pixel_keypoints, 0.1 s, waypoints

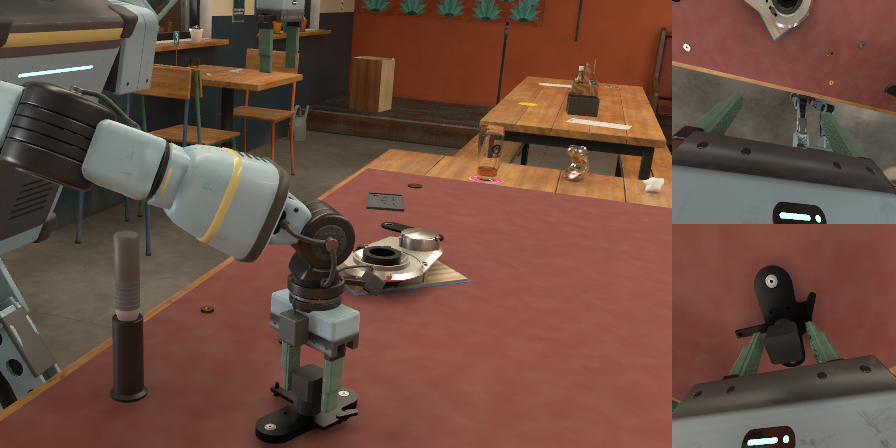R -33 211 996, -6 96 29, 71 24 -66, 60. L -102 -287 1406, -6 96 29, -31 25 -92, 110. Base. Camera 532, 6 -96 -29

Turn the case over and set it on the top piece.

R478616500452729500495765501 L445156500428263500455256500 B500499500
